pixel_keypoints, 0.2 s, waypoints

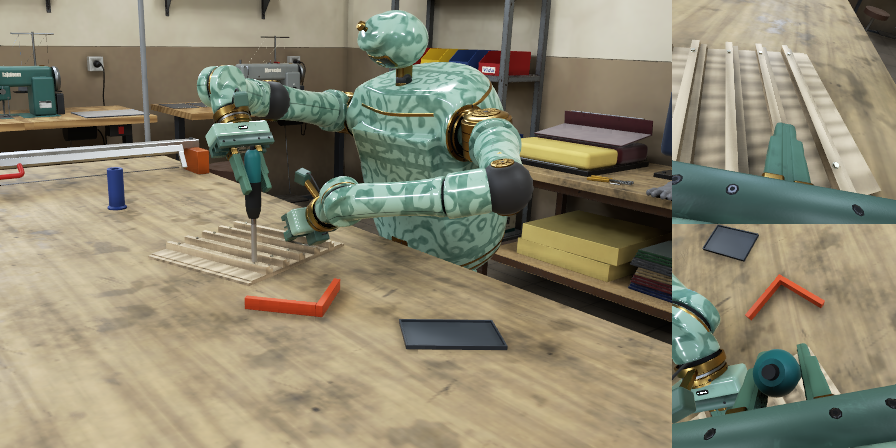R -144 -69 1251, 34 91 -26, -81 14 -56, 29. L -94 23 1434, -51 30 80, 81 -13 57, 0. Base. Camera 439, 2 -96 -26

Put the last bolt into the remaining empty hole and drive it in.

R400358500424443493413446506 L481492501458519501450521501 B500500500
